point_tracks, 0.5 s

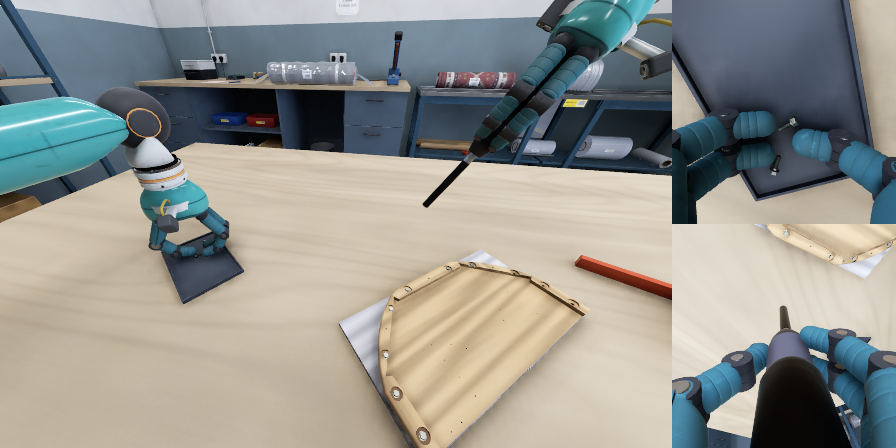R 204 -117 290, -46 69 56, -50 32 -80, 19, tips 0 -17 144, 12 19 146, -12 19 145. L -257 55 425, 0 81 59, -94 21 -28, 10, tips 0 14 130, 12 -13 131, -12 -13 131. Base. Head 12 36. Camera 298, 0 -81 -59
0: (595.8, 21.5, 0.222)
1: (491.8, 132.4, 0.306)
2: (493.6, 132.4, 0.274)
3: (0.000, -0.017, 0.144)
4: (0.012, 0.019, 0.146)
5: (-0.012, 0.019, 0.145)
10: (172.9, 196.8, 0.354)
11: (191.0, 254.1, 0.421)
12: (208.6, 250.3, 0.430)
13: (0.000, 0.014, 0.130)
14: (0.012, -0.013, 0.131)
15: (-0.012, -0.013, 0.131)
base: (0.000, 0.000, 0.000)
head: (0.205, 0.629)

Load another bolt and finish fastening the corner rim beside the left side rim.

0: (597.0, 19.6, 0.221)
1: (492.6, 131.3, 0.299)
2: (493.8, 131.3, 0.279)
3: (0.000, 0.012, 0.129)
4: (0.012, -0.008, 0.134)
5: (-0.012, -0.002, 0.137)
10: (172.9, 197.5, 0.355)
11: (193.9, 254.1, 0.423)
12: (205.7, 251.5, 0.428)
13: (0.000, 0.007, 0.130)
14: (0.012, -0.006, 0.131)
15: (-0.012, -0.005, 0.131)
head: (0.204, 0.629)
